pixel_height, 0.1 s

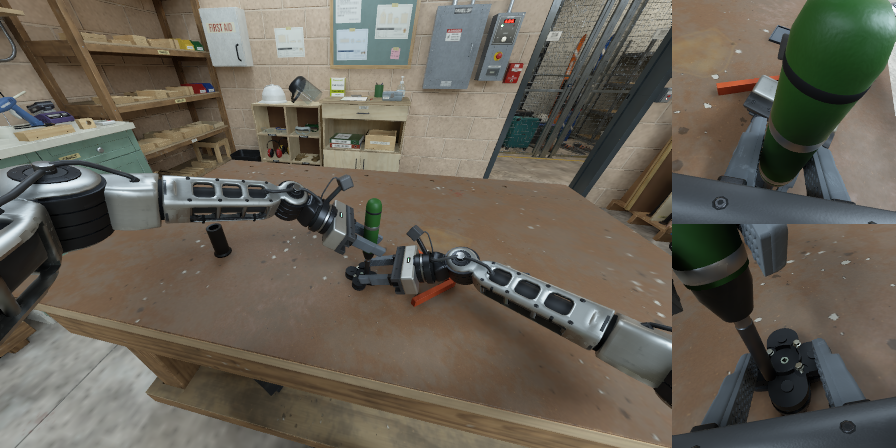R 78 411 391, -86 40 32, 34 0 94, 50. L 90 315 376, 86 50 -2, -3 0 -100, 32. Base. Camera 444, 0 57 82, 100 0 0

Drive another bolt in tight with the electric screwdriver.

R366274019499500497500 L376246121500500500490 B500500500
